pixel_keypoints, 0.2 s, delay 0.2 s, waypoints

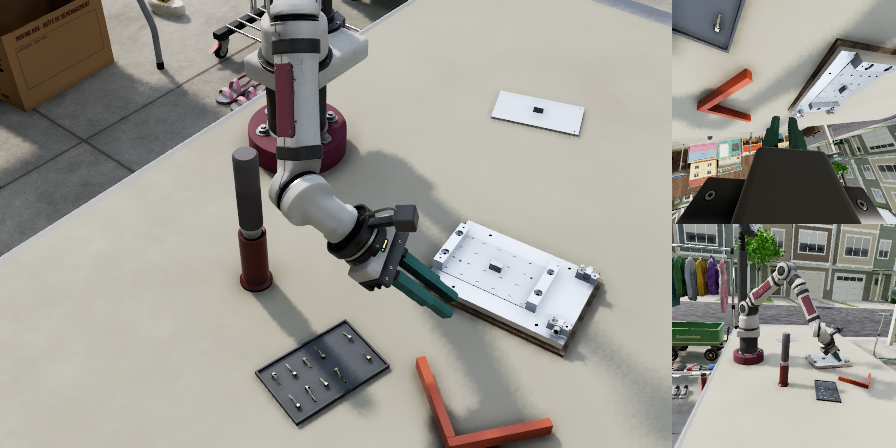R 137 98 955, 73 54 42, 34 -82 47, 12. Camera 821, 1 -72 -69

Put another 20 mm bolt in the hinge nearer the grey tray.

R516527471545641493560614491
